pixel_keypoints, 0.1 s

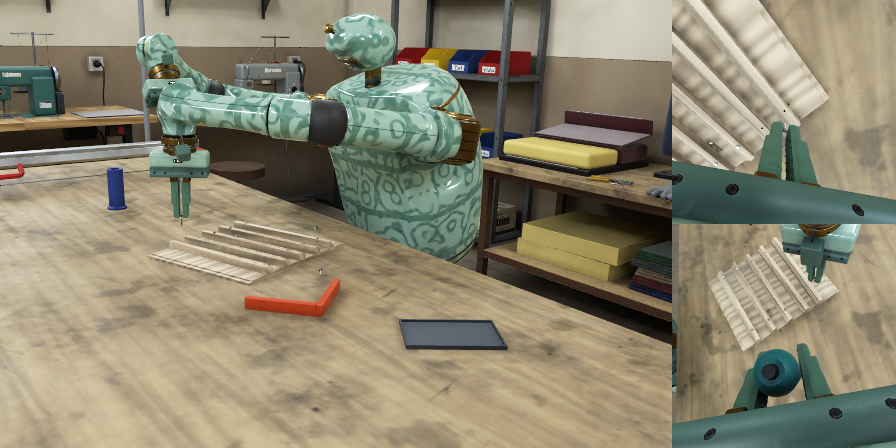R -346 -212 1557, 34 90 -26, -82 14 -56, 29. L -311 -26 1397, -3 97 26, -100 -1 -6, 6. Base. Camera 439, 2 -96 -26

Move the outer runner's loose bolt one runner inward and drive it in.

R332289500350357495342358505 L346390501343476504352478499 B500500500
